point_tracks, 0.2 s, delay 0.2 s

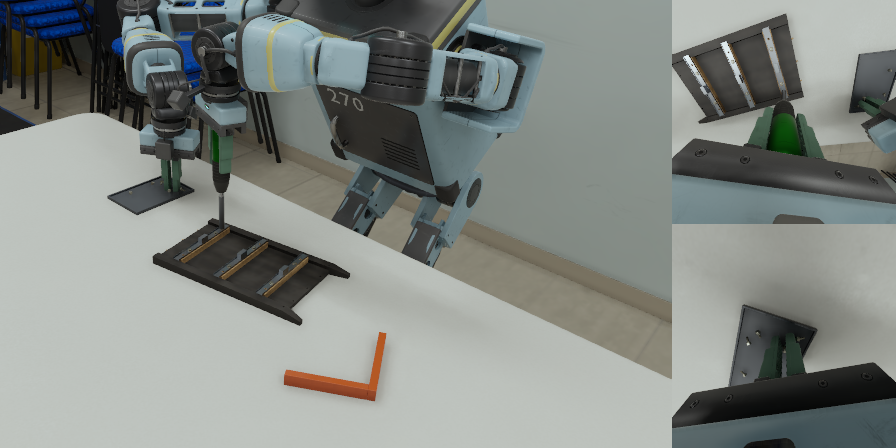R -343 -83 1463, -8 86 50, 99 12 -6, 8. L -206 -111 1242, -8 86 50, -52 -47 71, 31. Base. Camera 1461, 8 -86 -50
0: (168.7, 130.3, 1.403)
1: (164.8, 182.6, 1.464)
2: (177.6, 184.2, 1.462)
10: (219.2, 96.5, 1.182)
11: (213.7, 155.0, 1.260)
12: (225.3, 166.5, 1.224)
base: (0.000, 0.000, 0.000)

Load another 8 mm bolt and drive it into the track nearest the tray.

0: (168.6, 130.5, 1.403)
1: (166.5, 182.9, 1.464)
2: (175.8, 184.1, 1.463)
10: (219.0, 98.9, 1.183)
11: (217.1, 160.9, 1.250)
12: (221.7, 165.3, 1.236)
